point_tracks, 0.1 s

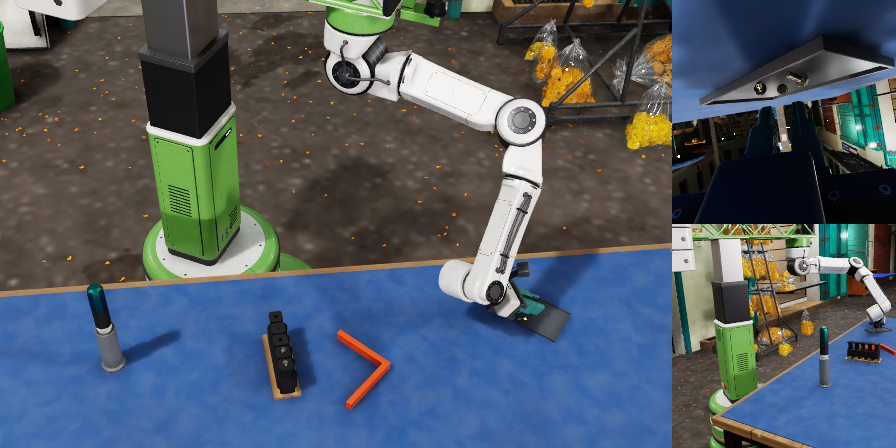R 436 177 1650, 80 28 53, -23 -67 70, 16. Base. Camera 1275, 5 -73 -68
0: (495.6, 290.8, 1.587)
1: (536.5, 309.5, 1.638)
2: (529.6, 297.1, 1.663)
base: (0.000, 0.000, 0.000)

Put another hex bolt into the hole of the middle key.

0: (494.6, 291.3, 1.589)
1: (535.6, 310.0, 1.639)
2: (528.7, 297.7, 1.665)
